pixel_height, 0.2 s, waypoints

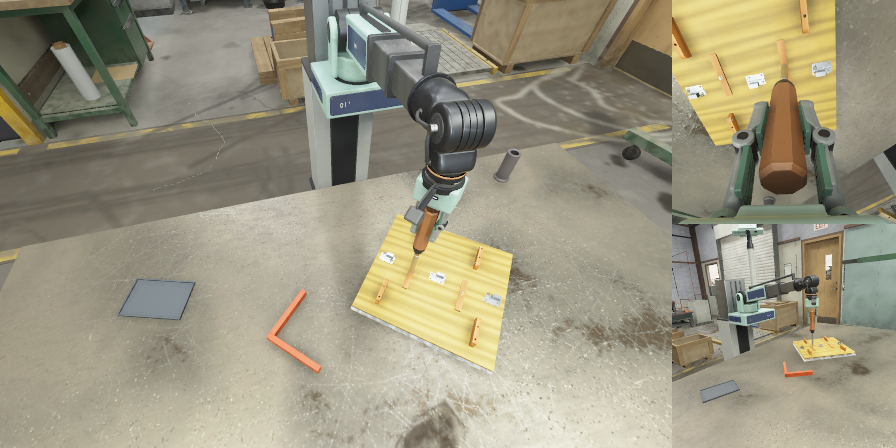R 174 472 374, 0 100 -2, -81 1 58, 27. Base. Camera 670, -1 77 64, 100 1 0

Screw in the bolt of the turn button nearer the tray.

R425228197500500500482
